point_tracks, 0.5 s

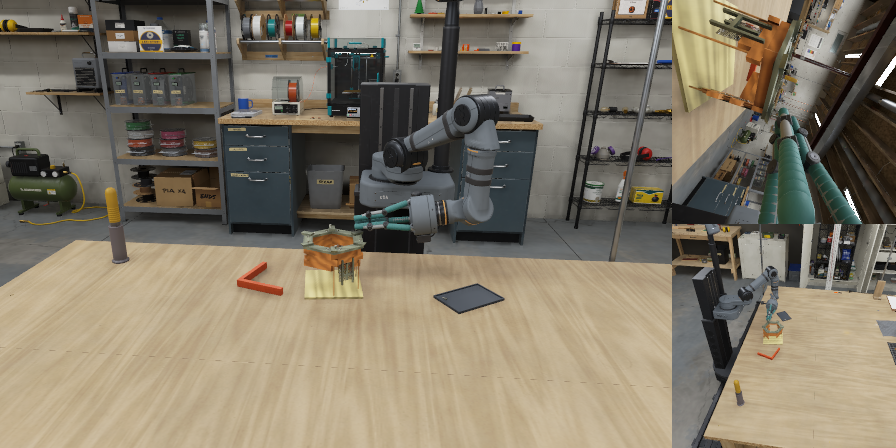R 61 -4 1322, -98 12 15, -17 -17 -97, 9. Base. Camera 595, 0 -94 -33
0: (403.9, 216.2, 1.304)
1: (358.7, 222.6, 1.336)
2: (357.4, 220.7, 1.308)
base: (0.000, 0.000, 0.000)

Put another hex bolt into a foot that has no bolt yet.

0: (403.8, 217.8, 1.307)
1: (358.7, 224.0, 1.337)
2: (357.5, 222.4, 1.313)
